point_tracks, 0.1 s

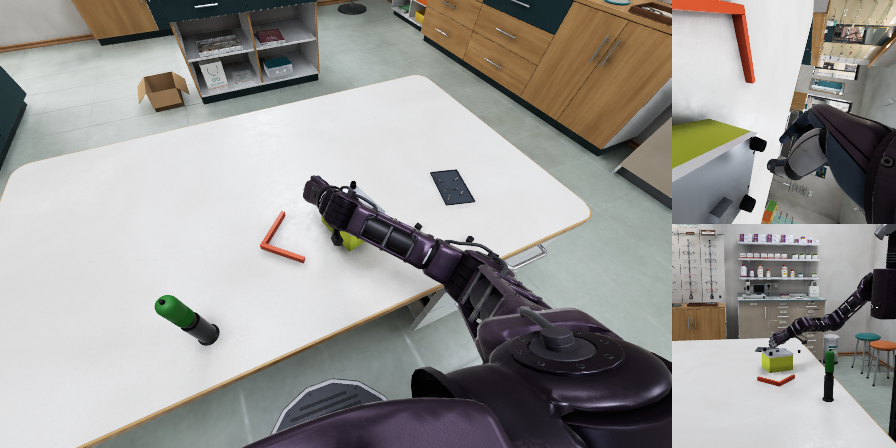R -30 -81 716, 28 -23 93, -93 -29 21, 15, tips 13 20 105, 13 58 105, 5 36 62, -9 34 55, -18 33 50. Base. Head -18 54. Camera 1425, 0 -59 -81
0: (306.1, 198.7, 0.604)
1: (329.9, 193.8, 0.712)
2: (317.5, 190.2, 0.720)
3: (0.013, 0.020, 0.105)
4: (0.013, 0.058, 0.105)
5: (0.005, 0.036, 0.062)
6: (-0.009, 0.034, 0.055)
7: (-0.018, 0.033, 0.050)
base: (0.000, 0.000, 0.000)
head: (-0.316, 0.941)

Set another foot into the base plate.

0: (305.5, 195.8, 0.597)
1: (329.7, 191.3, 0.704)
2: (317.2, 187.7, 0.712)
5: (0.005, 0.037, 0.062)
6: (-0.009, 0.034, 0.056)
7: (-0.017, 0.032, 0.050)
